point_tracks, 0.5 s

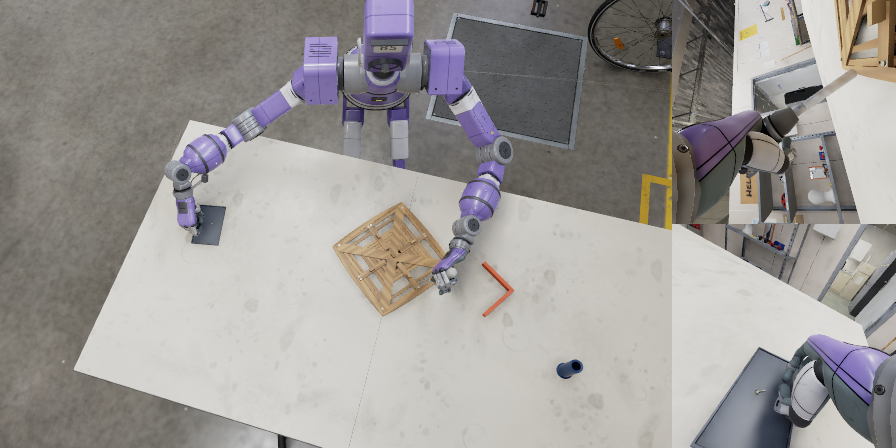R -467 8 1840, 22 41 88, -12 91 -39, 0, tips 17 37 106, 19 58 108, 6 43 74, -10 40 66. L 341 214 1571, 20 96 -19, 92 -11 38, 0, tips 35 -64 102, 20 -38 66, 5 -38 66, -10 -35 60. Base. Camera 1689, -3 -40 -92
0: (184.4, 210.4, 1.734)
1: (201.4, 222.6, 1.844)
2: (200.2, 227.8, 1.836)
3: (0.017, 0.037, 0.106)
4: (0.019, 0.058, 0.108)
5: (0.006, 0.043, 0.074)
6: (-0.010, 0.040, 0.066)
10: (440.4, 255.6, 1.593)
11: (452.7, 294.4, 1.575)
12: (447.1, 295.5, 1.567)
13: (0.035, -0.064, 0.102)
14: (0.020, -0.038, 0.066)
15: (0.005, -0.038, 0.066)
16: (-0.010, -0.035, 0.060)
base: (0.000, 0.000, 0.000)

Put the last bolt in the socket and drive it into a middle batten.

0: (184.0, 209.7, 1.736)
1: (201.2, 220.7, 1.848)
2: (201.0, 226.0, 1.840)
5: (0.006, 0.044, 0.074)
6: (-0.010, 0.040, 0.065)
10: (440.4, 255.5, 1.592)
11: (452.6, 294.3, 1.574)
12: (447.0, 295.4, 1.567)
13: (0.034, -0.064, 0.102)
14: (0.021, -0.046, 0.058)
15: (0.005, -0.046, 0.059)
16: (-0.010, -0.042, 0.054)
